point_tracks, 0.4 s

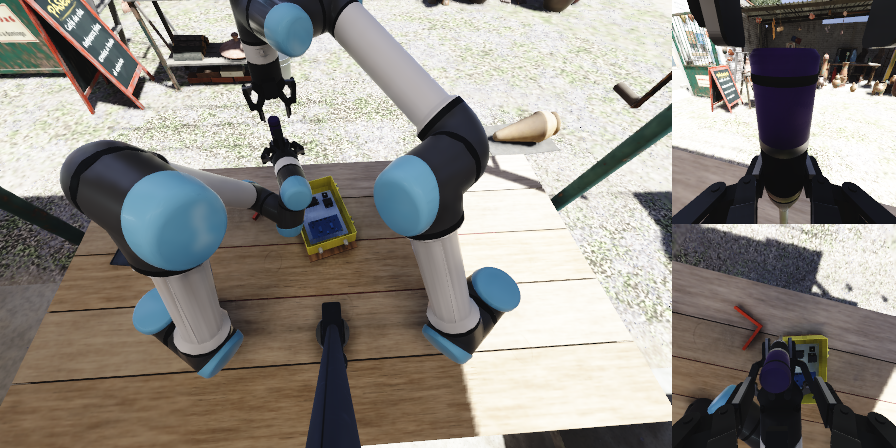R -172 -314 714, -1 49 87, 96 -25 15, 63. L -182 -257 816, -31 -67 68, 95 -28 16, 35. Camera 847, 0 -50 -87
0: (264.1, 68.3, 0.609)
1: (259.6, 114.5, 0.707)
2: (288.6, 109.1, 0.720)
10: (285.1, 162.3, 0.735)
11: (287.0, 141.7, 0.820)
12: (270.2, 145.6, 0.812)

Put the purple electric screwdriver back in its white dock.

0: (295.6, 63.9, 0.602)
1: (286.8, 110.3, 0.703)
2: (316.1, 106.7, 0.710)
10: (265.8, 163.3, 0.732)
11: (266.1, 143.1, 0.817)
12: (252.3, 146.9, 0.808)
